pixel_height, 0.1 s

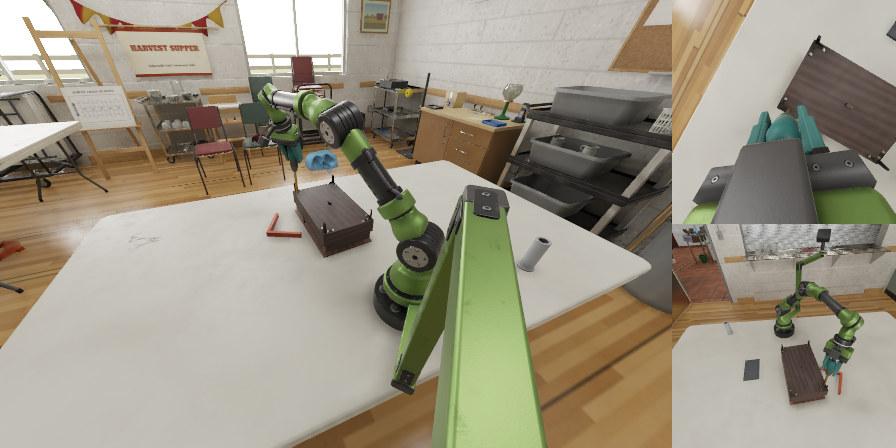R -154 310 819, 15 93 34, 91 1 -41, 39. Camera 561, 0 60 80, 100 0 0

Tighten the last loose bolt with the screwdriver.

R293157247500500500461
